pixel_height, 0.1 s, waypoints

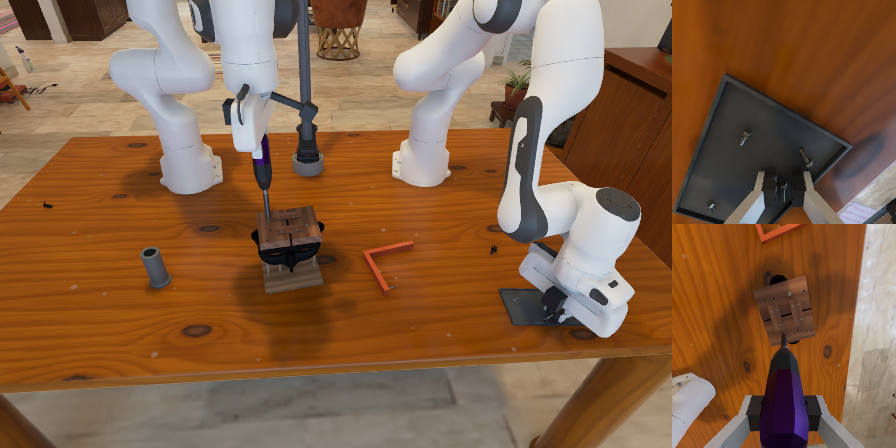R -136 345 655, 1 100 -2, -3 -2 -100, 32. L 466 653 525, 0 100 1, 50 0 -87, 12. Camera 669, 1 63 78, 100 -1 0

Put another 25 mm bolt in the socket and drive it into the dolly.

R259143325499500500491 L554310017500500501500
